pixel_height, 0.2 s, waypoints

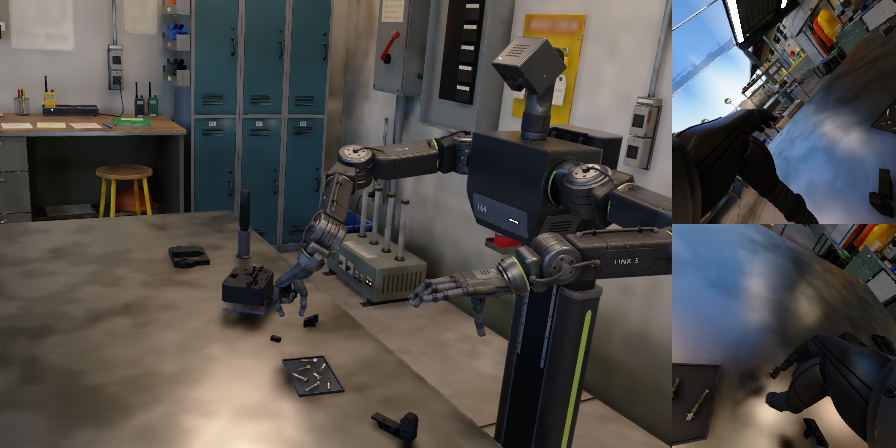R -62 614 1367, 14 98 -16, -95 18 25, 21, tips 12 16 105, 13 62 105, 5 37 63, -8 34 55, -18 33 50. L 209 442 989, -42 91 -3, 90 43 7, 81, tips 12 28 93, 18 -106 93, 3 -106 95, -10 -106 92, -25 -102 73. Base. Camera 699, 2 28 96, 100 -6 0

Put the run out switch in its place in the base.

R279317062515513511500t500500500i500500500m500500500r500500500l500500500 L444319257t500500500i500500501m500499499r500500500l500499500
